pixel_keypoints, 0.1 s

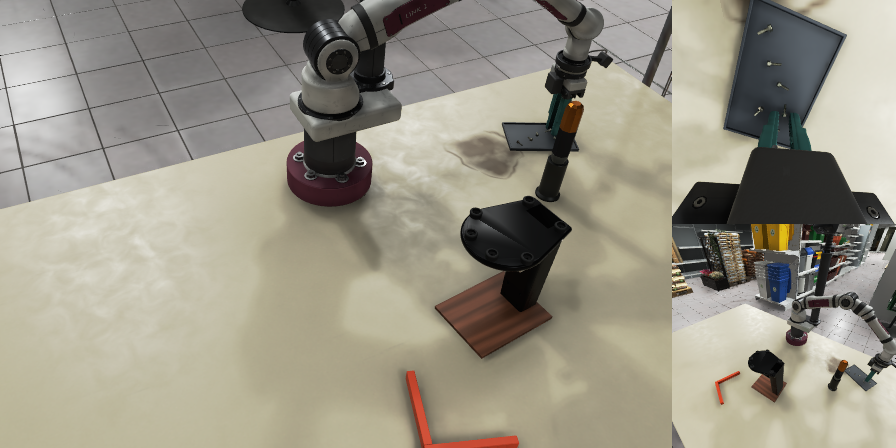R 479 -214 1473, -2 72 69, -26 -67 69, 13. Camera 871, 2 -72 -69

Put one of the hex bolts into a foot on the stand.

R729283500717359502712350499
